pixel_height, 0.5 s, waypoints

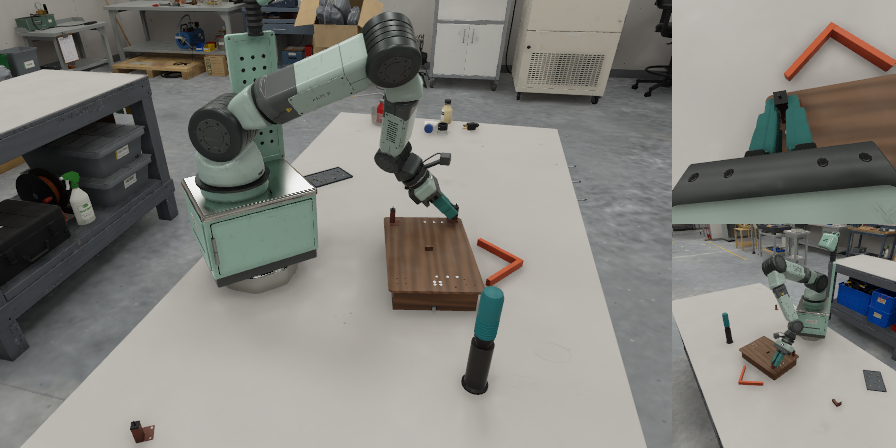R 286 596 1032, 70 72 -4, -6 0 -100, 12. Camera 697, -1 52 85, 100 2 0

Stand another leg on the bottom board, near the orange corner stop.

R449211096500500500496
